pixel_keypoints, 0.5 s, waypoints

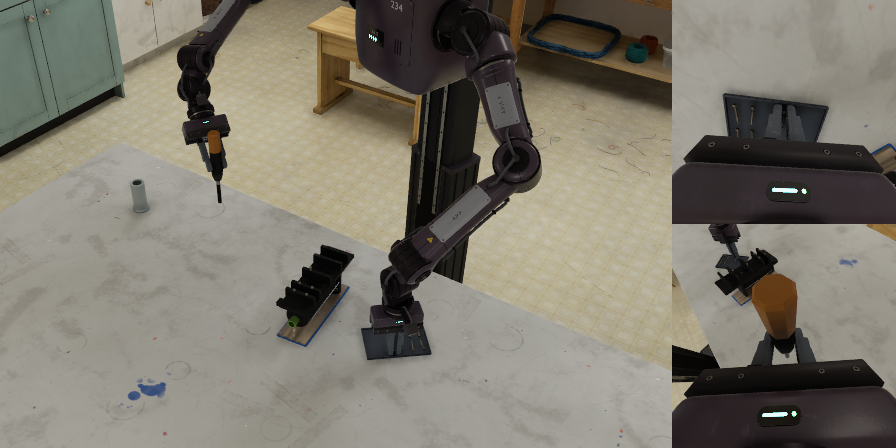R -299 -148 1983, 30 94 -16, -91 24 -33, 28. L 132 282 1796, -1 80 61, -99 9 -15, 7. Base. Camera 1332, 1 -79 -61

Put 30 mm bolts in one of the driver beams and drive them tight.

R367345500385408498376411502 L560626500552684500561682500 B500500500
